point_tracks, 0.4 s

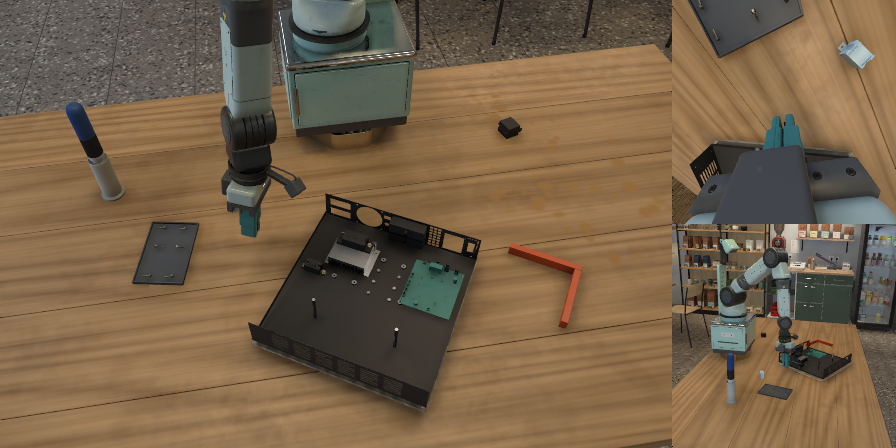R -157 6 1069, -9 72 69, 22 -66 72, 6. Camera 892, -2 -64 -76
0: (248.5, 175.3, 0.987)
1: (247.0, 230.9, 1.059)
2: (251.7, 221.5, 1.078)

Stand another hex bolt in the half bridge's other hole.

0: (276.6, 166.7, 0.986)
1: (298.9, 222.9, 1.051)
2: (304.0, 214.0, 1.066)
